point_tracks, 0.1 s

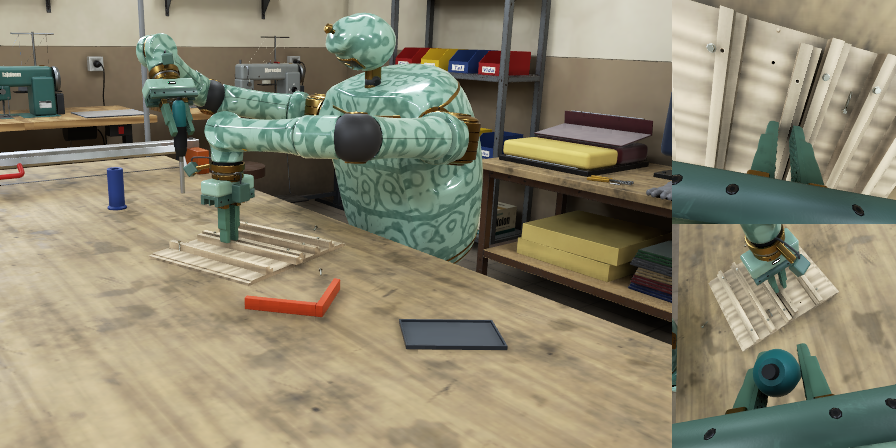R -346 -212 1557, 34 90 -26, -82 14 -56, 29. L -220 23 1431, -2 96 26, 55 -21 80, 14. Base. Camera 439, 2 -96 -26
0: (166.2, 82.8, 1.589)
1: (191.1, 127.6, 1.571)
2: (170.4, 129.1, 1.543)
10: (226.8, 177.2, 1.399)
11: (233.9, 232.5, 1.444)
12: (222.7, 236.2, 1.417)
base: (0.000, 0.000, 0.000)

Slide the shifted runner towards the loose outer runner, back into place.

0: (166.3, 82.4, 1.589)
1: (185.3, 127.7, 1.563)
2: (176.4, 128.3, 1.551)
10: (226.9, 178.6, 1.399)
11: (234.0, 233.9, 1.444)
12: (222.7, 237.6, 1.417)
